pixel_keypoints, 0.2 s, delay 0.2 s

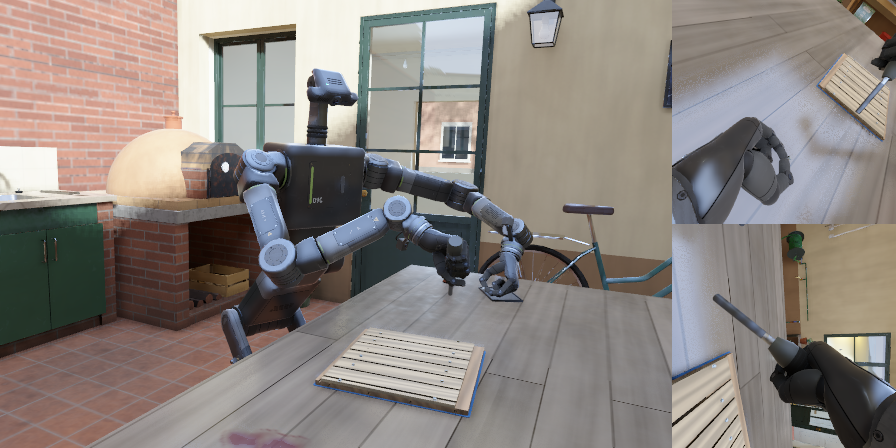R 273 137 1117, 11 83 -55, 99 -8 8, 0, tips 35 64 102, 20 36 69, 5 35 70, -9 31 65, -22 30 62. L 411 188 1403, -82 57 0, -38 -55 74, 0, tips 18 -39 106, 19 -51 108, 6 -45 63, -10 -43 56, -22 -42 51. Base. Camera 1198, 3 -99 -14

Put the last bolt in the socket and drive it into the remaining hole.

R630524499639598520647596519t499502499i501510487m500507487r498512489l499511485 L667572474628595453632604457t501488492i503512492m500500500r499500500l501501500 B500500500
